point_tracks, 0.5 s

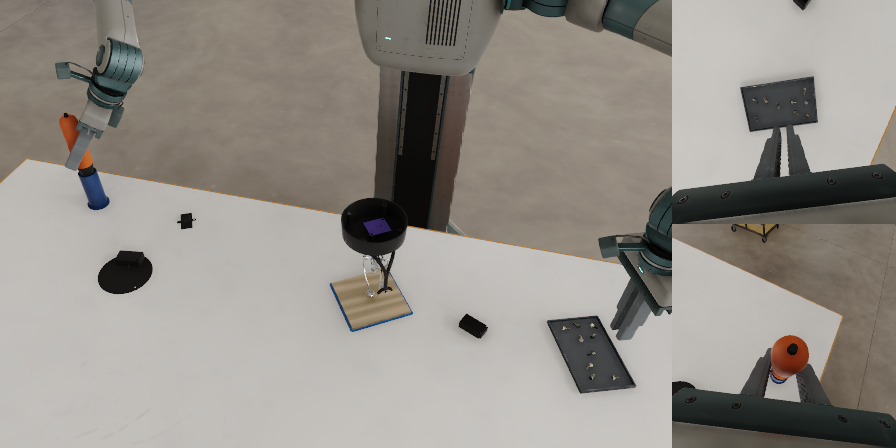R -552 -142 1234, -57 63 53, -9 -68 73, 36. L 483 176 982, 1 73 69, -11 -68 72, 10. Base. Camera 1626, -1 -73 -68
0: (93.9, 114.6, 1.171)
1: (71.0, 164.2, 1.213)
2: (77.3, 148.2, 1.254)
10: (647.3, 280.2, 0.900)
11: (617.5, 320.0, 0.993)
12: (625.9, 334.6, 0.971)
base: (0.000, 0.000, 0.000)

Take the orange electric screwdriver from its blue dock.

0: (85.9, 91.5, 1.134)
1: (63.3, 142.1, 1.181)
2: (68.9, 129.1, 1.214)
10: (644.4, 281.1, 0.902)
11: (612.1, 321.8, 0.993)
12: (625.3, 335.1, 0.973)
